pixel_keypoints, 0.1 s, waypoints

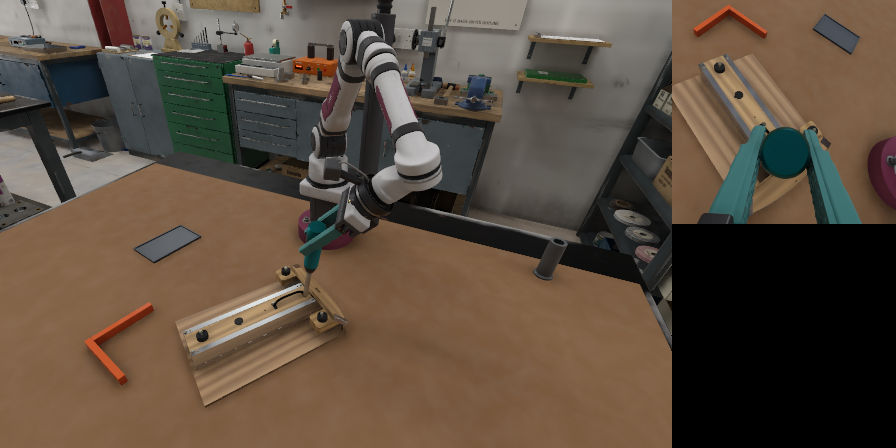R -48 29 620, -67 45 59, 15 -70 70, 34. Camera 599, 4 -83 -55

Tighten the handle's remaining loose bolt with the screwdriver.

R502442550460515537465494532
